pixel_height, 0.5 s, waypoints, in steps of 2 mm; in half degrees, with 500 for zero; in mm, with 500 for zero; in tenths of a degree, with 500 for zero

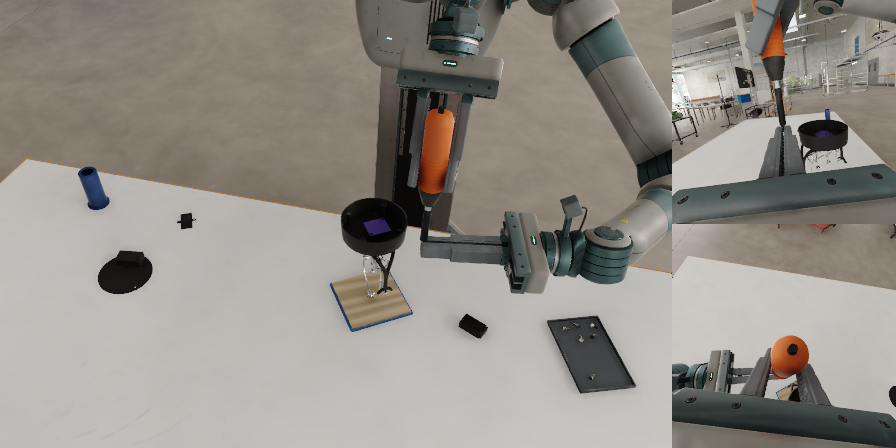R 125 495 613, -15 82 -55, -97 0 26, 36. L 137 632 624, -100 1 8, 8 0 100, 3. Base. Camera 1626, 0 68 73, 100 1 0

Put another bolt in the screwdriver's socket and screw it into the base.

R430181565499500500490 L428244499500500501503 B500500500
